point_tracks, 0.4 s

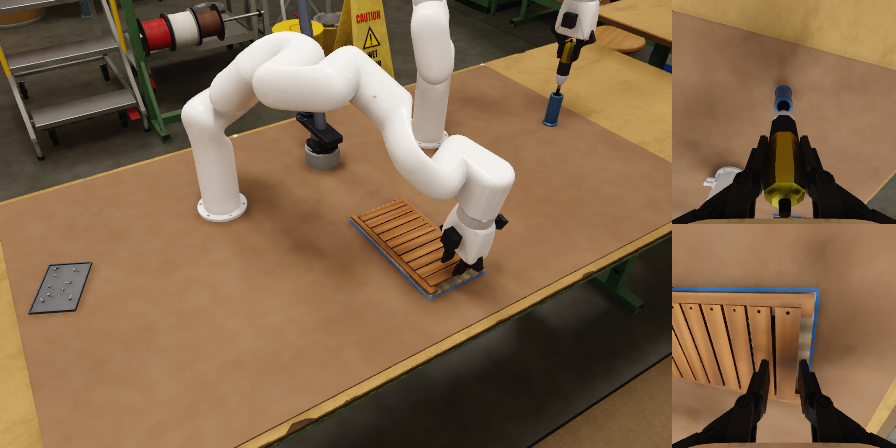R 256 78 1229, -10 63 77, 51 69 -50, 31. L 671 -499 1647, 1 77 63, 69 45 -57, 33. Camera 900, -1 -77 -64
0: (469.9, 224.0, 1.137)
1: (446.7, 250.6, 1.242)
2: (461.4, 267.9, 1.217)
10: (578.4, 8.0, 1.571)
11: (576.2, 52.7, 1.632)
12: (559.3, 47.5, 1.662)

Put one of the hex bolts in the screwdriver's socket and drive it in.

0: (469.9, 223.9, 1.137)
1: (446.8, 250.6, 1.242)
2: (461.5, 267.9, 1.216)
10: (584.9, -16.8, 1.530)
11: (577.0, 28.5, 1.601)
12: (570.4, 26.7, 1.612)
